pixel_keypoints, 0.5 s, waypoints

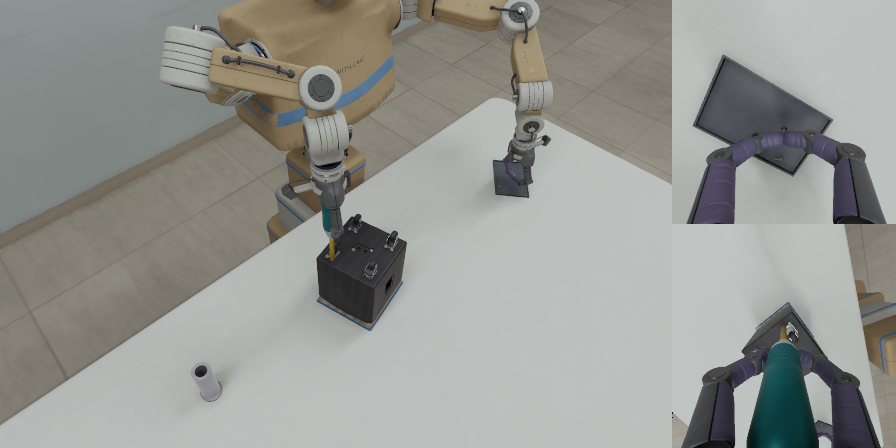R -9 2 982, 4 65 76, -29 -72 63, 25, tips 0 -22 146, 0 20 146. L 528 -129 1437, 13 61 78, 40 69 -60, 0, tips 0 7 130, 0 -6 131. Base. Camera 1038, -2 -65 -76

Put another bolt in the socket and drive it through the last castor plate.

R492439502497509507492493498t500527488i500463479 L683390499679437499674430499t500494497i500509495
